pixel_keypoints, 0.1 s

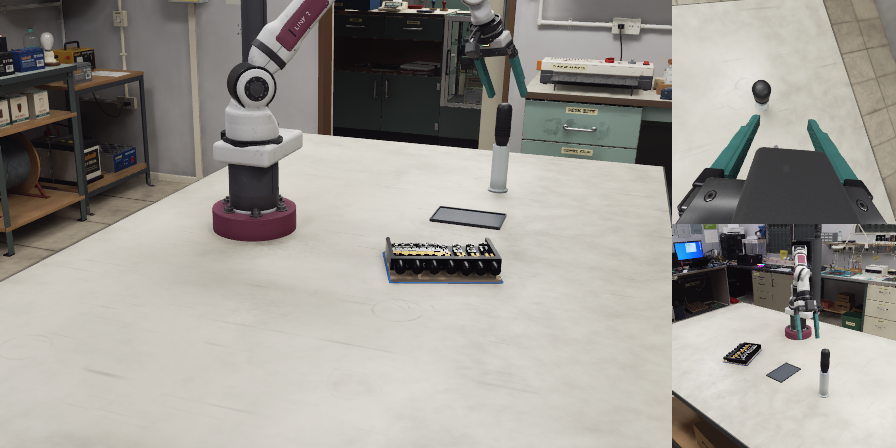R 377 -293 1708, 39 76 52, 73 9 -68, 70. Camera 532, 1 -94 -33

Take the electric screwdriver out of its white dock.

R650235519647301522679306521
